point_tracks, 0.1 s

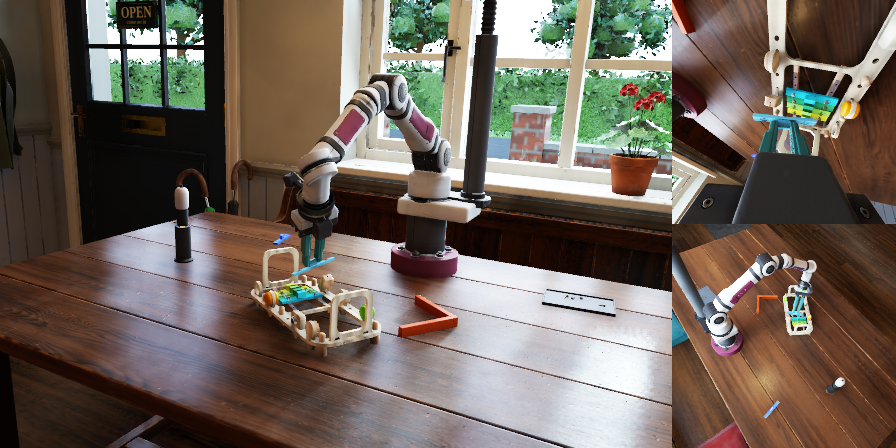R -48 68 1188, -7 68 73, -86 33 -39, 16. Camera 471, 3 -97 -24
0: (313.5, 215.8, 1.101)
1: (319.1, 253.5, 1.195)
2: (303.3, 259.9, 1.181)

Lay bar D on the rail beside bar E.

0: (320.3, 222.4, 1.083)
1: (314.6, 259.0, 1.178)
2: (302.7, 262.4, 1.166)
